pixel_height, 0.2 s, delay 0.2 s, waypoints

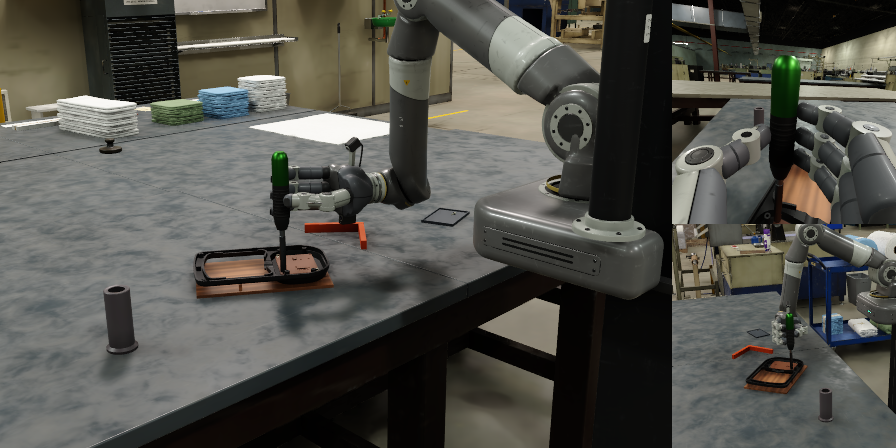R -94 377 1374, -83 -7 -55, -55 -1 83, 24, tips 0 -26 175, 30 21 178, 0 21 178, -30 21 178. Base. Camera 542, 0 30 95, 100 1 0

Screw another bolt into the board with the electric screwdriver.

R286196165500500500486t500522492i500488496m500487495r500488496 B500500499
